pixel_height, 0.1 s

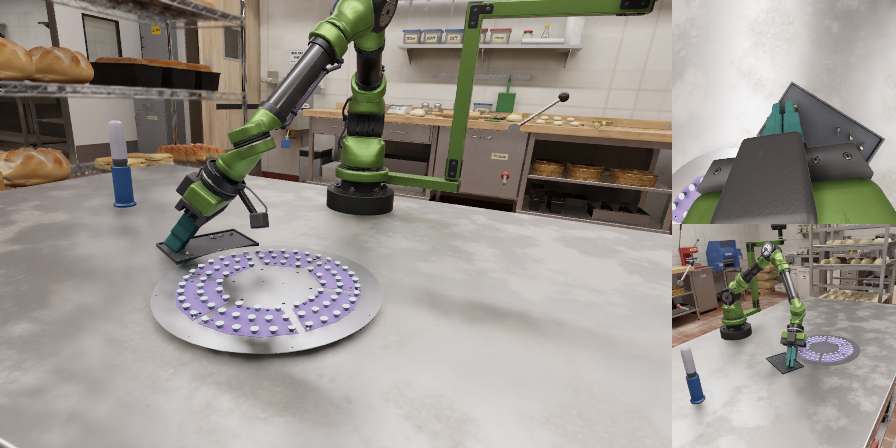R -254 242 625, -60 80 7, 12 0 99, 6. Camera 263, 2 30 95, 100 -5 0

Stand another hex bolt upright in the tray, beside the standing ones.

R176237027500497498498
